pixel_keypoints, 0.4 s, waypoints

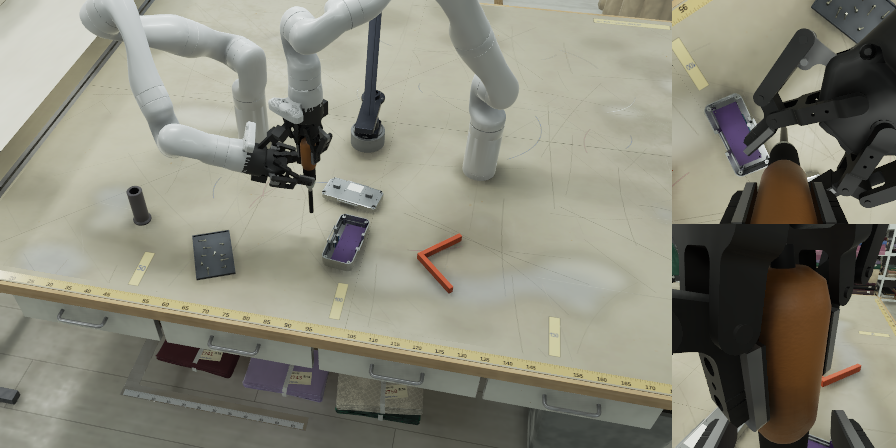R -72 -126 1651, 94 19 27, 5 72 -69, 62. L -64 -168 1609, 1 69 72, -74 -48 47, 36. Camera 1328, -1 -69 -72

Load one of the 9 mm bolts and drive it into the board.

R388392487438395490438429489 L469325499468386494474392505
